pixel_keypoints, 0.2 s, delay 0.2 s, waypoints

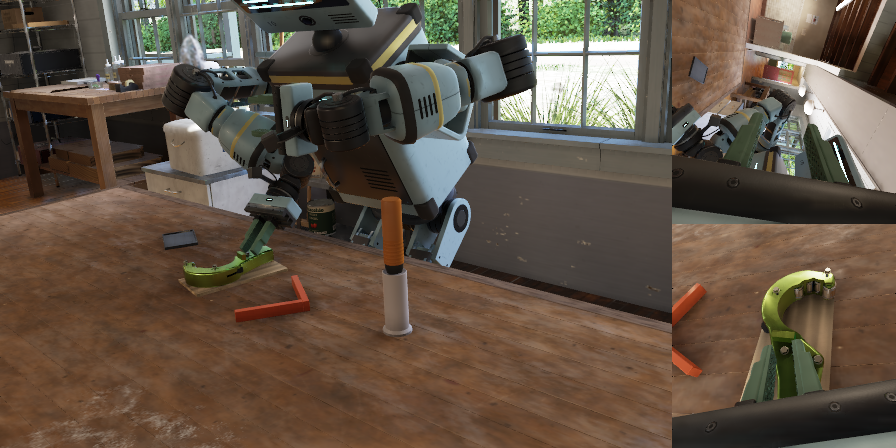R -177 48 1409, -44 80 -41, -79 -12 61, 19. L -133 -185 1162, -69 -16 70, -8 -95 -30, 46. Base. Camera 1264, -7 -95 -30

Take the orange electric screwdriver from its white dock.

R441459498419529499408526497 L491327469439309478448372472 B500500500
